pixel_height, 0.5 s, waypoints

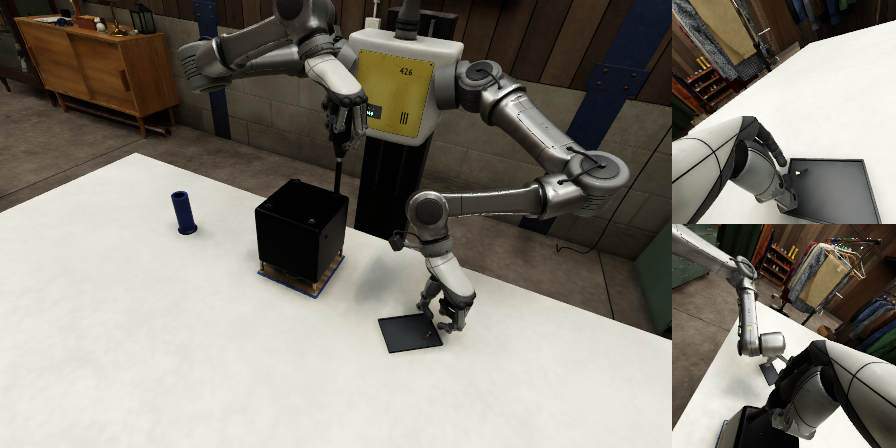R 32 277 623, 0 100 0, 71 0 -71, 27, tips 15 27 133, 26 69 135, 7 70 135, -12 47 60. L 242 567 417, -10 99 -10, -69 0 72, 4, tips 17 -36 122, 19 -65 124, 7 -47 80, -11 -43 71. Base. Camera 599, 4 62 79, 100 -7 0

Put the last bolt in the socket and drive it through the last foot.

R341139318501500500485t491530489i497487496m499486495r500500500 L434321032500500500501t500500500i500501499m500500500r500500500 B500500500
